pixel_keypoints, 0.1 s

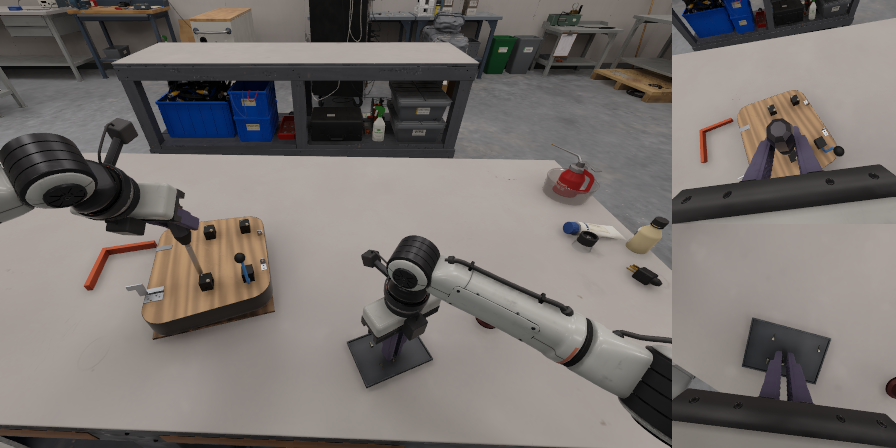R 110 249 589, 0 75 66, 88 -31 35, 9. L -291 -2 561, 2 20 98, 100 3 -2, 31. Base. Camera 599, 0 -76 -65

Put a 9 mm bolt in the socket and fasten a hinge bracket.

R562638506547694504561682507 L306475508358500506336499506 B500500500
